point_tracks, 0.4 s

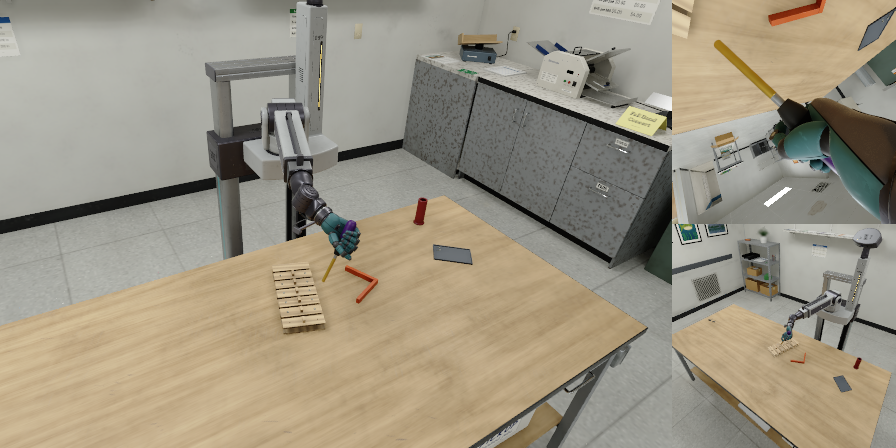R 43 86 1326, 34 54 -77, 70 39 59, 0, tips 34 65 102, 19 31 74, 5 29 74, -8 26 68, -20 28 66. Base. Camera 1815, 6 -83 -55
0: (335.7, 229.8, 1.418)
1: (347.6, 251.3, 1.320)
2: (352.3, 253.8, 1.332)
3: (0.034, 0.065, 0.102)
4: (0.019, 0.031, 0.074)
5: (0.005, 0.029, 0.074)
6: (-0.008, 0.026, 0.068)
7: (-0.020, 0.028, 0.066)
base: (0.000, 0.000, 0.000)

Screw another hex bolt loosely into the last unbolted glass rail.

0: (336.8, 229.1, 1.419)
1: (348.7, 250.7, 1.321)
2: (353.4, 253.2, 1.333)
3: (0.034, 0.067, 0.102)
4: (0.020, 0.030, 0.069)
6: (-0.009, 0.026, 0.063)
7: (-0.018, 0.029, 0.053)
base: (0.000, 0.089, 0.000)
